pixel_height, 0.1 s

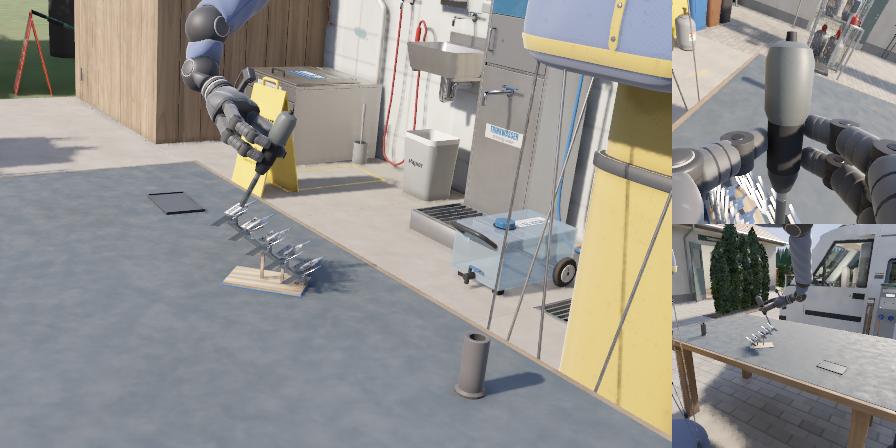R -94 390 1553, 60 37 -71, -69 -23 -69, 25, tips 0 -23 177, 15 24 178, -15 24 177. Base. Camera 657, 3 32 95, 100 -8 0

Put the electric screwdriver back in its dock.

R266141279498500491485t500521491i500483494m500484494
